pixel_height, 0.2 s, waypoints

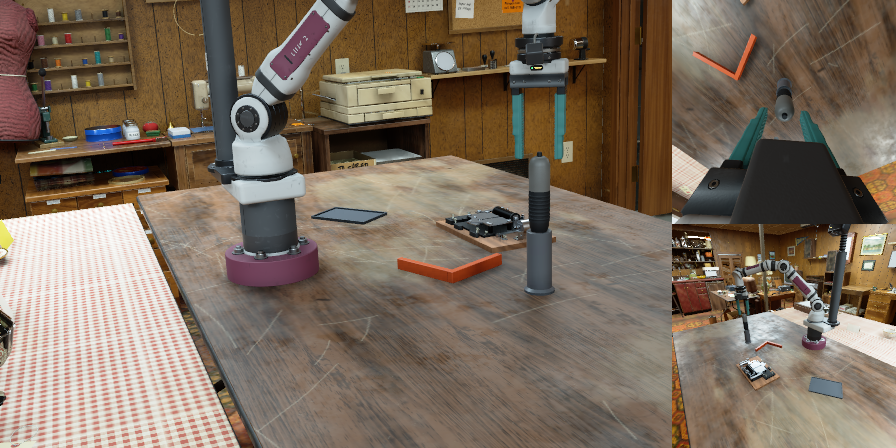R 298 222 1238, -1 100 0, 92 1 -40, 48. Camera 450, -2 25 97, 100 7 0

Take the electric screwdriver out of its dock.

R538186171500499500500
